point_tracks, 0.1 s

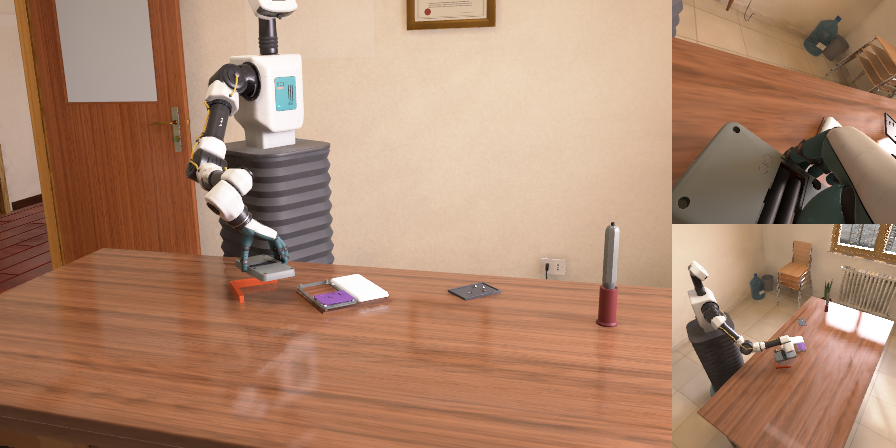R -197 106 1909, 4 97 25, 85 -16 50, 91, tips 15 -5 124, 20 101 126, 4 100 126, -13 100 122, -27 95 107. Base. Camera 653, -4 -97 -25
0: (258.4, 219.2, 1.880)
1: (242.6, 266.6, 1.882)
2: (279.9, 258.7, 1.937)
3: (0.015, -0.005, 0.124)
4: (0.020, 0.101, 0.126)
5: (0.004, 0.100, 0.126)
6: (-0.013, 0.100, 0.122)
7: (-0.027, 0.095, 0.107)
base: (0.000, 0.000, 0.000)

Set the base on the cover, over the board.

0: (258.5, 219.3, 1.879)
1: (245.1, 266.2, 1.885)
2: (277.6, 259.3, 1.933)
3: (0.016, 0.022, 0.125)
4: (0.020, 0.091, 0.128)
5: (0.004, 0.095, 0.126)
6: (-0.012, 0.097, 0.122)
7: (-0.027, 0.097, 0.106)
base: (0.044, 0.025, -0.021)
